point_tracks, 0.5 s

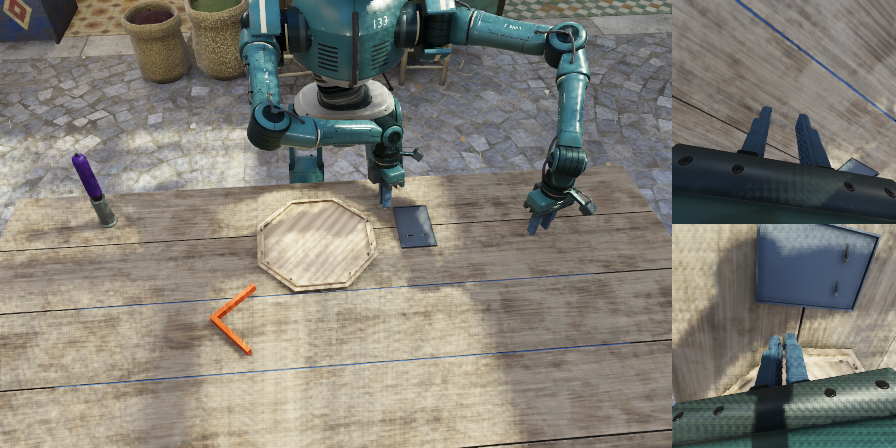R 131 -60 1398, 2 79 61, 44 54 -72, 6. L 496 5 1273, 0 67 75, -90 32 -29, 30. Base. Camera 1064, 0 -67 -75
0: (385.3, 162.2, 1.325)
1: (381.3, 198.4, 1.407)
2: (386.2, 203.3, 1.388)
10: (553.3, 190.2, 1.183)
11: (529.6, 228.5, 1.266)
12: (545.8, 222.0, 1.280)
base: (0.000, 0.000, 0.000)

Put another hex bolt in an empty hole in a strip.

0: (384.6, 163.2, 1.349)
1: (361.5, 198.9, 1.405)
2: (366.1, 203.2, 1.394)
10: (553.3, 190.3, 1.183)
11: (529.6, 228.5, 1.266)
12: (545.8, 222.1, 1.280)
